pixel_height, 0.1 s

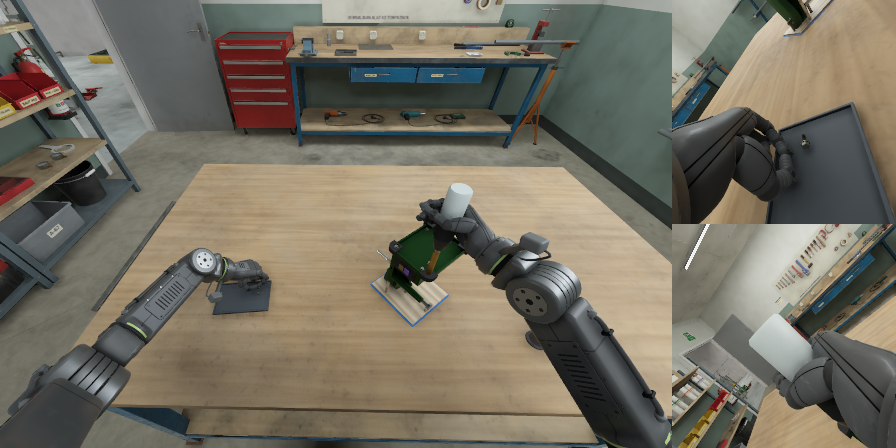R 157 304 352, -94 -1 34, 34 -4 94, 0, tips 15 43 98, 17 45 104, 4 35 100, -11 43 104, -24 56 92. L -232 672 434, 7 100 5, -85 9 -53, 0, tips 15 -33 89, 16 -45 90, 6 -37 54, -8 -36 48, -18 -34 44. Base. Camera 671, 0 69 72, 100 0 0

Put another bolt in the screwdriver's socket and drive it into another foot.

R423210364500500500500t507526481i499472483m500500499r501497498l499500500 L257286000500500500500t501499501i500503499m500500500r500500500l500500500 B500500500
